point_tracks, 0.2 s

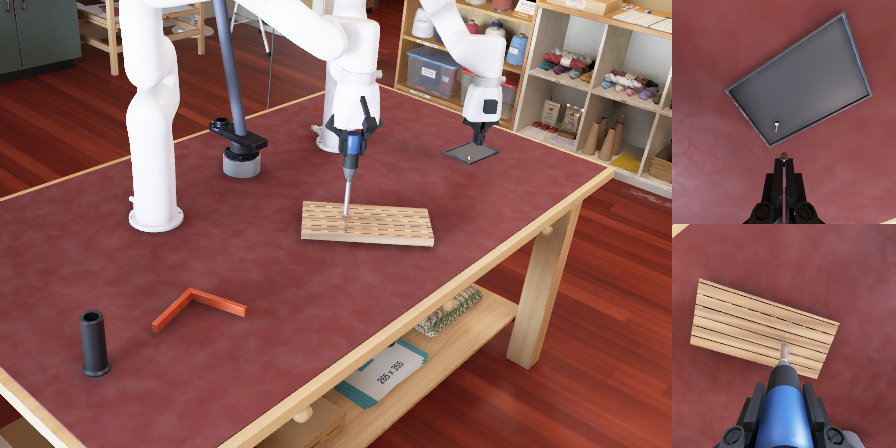R 38 -182 1706, -7 88 47, -95 9 -30, 35. L 410 -252 2135, -5 90 42, 97 -5 23, 2. Camera 915, 8 -86 -51
0: (356.0, 93.0, 1.650)
1: (362.9, 142.8, 1.715)
2: (340.3, 144.1, 1.698)
10: (483.9, 94.2, 2.084)
11: (481.6, 135.0, 2.138)
12: (474.5, 135.2, 2.133)

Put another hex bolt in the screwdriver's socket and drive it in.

0: (355.7, 95.4, 1.652)
1: (355.6, 145.4, 1.711)
2: (347.0, 145.9, 1.705)
10: (486.9, 93.4, 2.051)
11: (483.3, 135.3, 2.102)
12: (475.9, 134.4, 2.104)
